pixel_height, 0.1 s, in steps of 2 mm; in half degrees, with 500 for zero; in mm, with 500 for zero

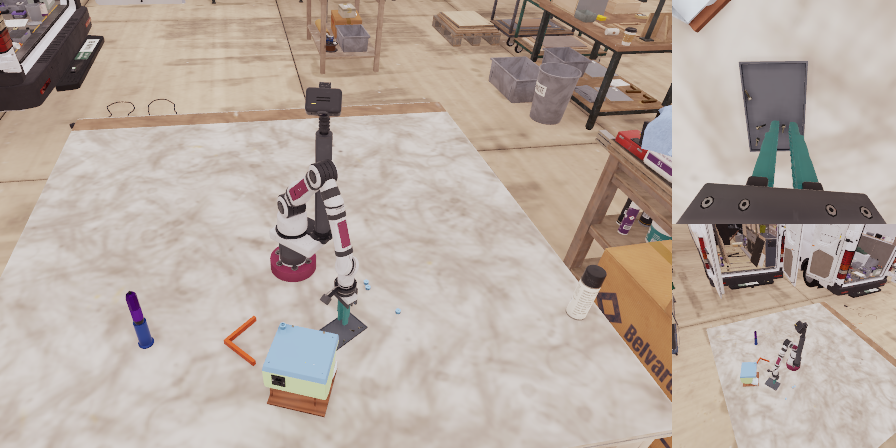R 64 1257 1071, -1 100 1, -60 -1 80, 14. Camera 1292, 2 63 78, 100 -3 0

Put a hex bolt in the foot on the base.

R342320013500498500503
